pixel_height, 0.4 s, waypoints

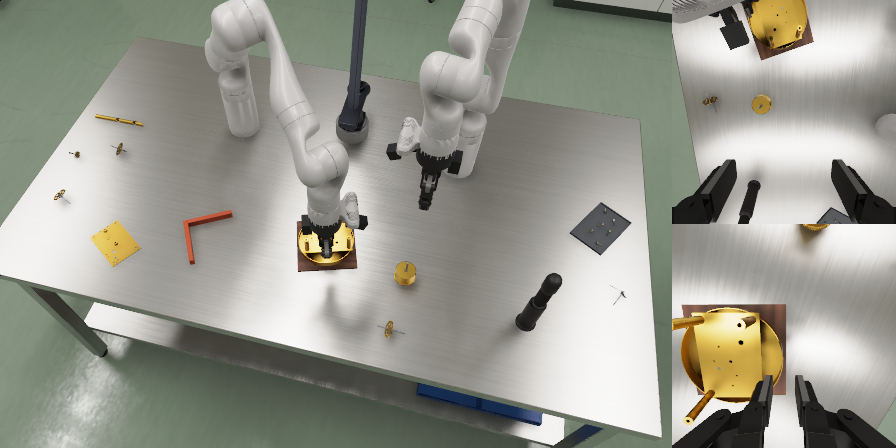R -36 1124 685, 0 100 0, 6 0 -100, 22. L 188 934 715, 0 100 0, 25 0 97, 85. Camera 1235, -1 83 56, 100 1 0

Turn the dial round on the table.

R326259046500500500492
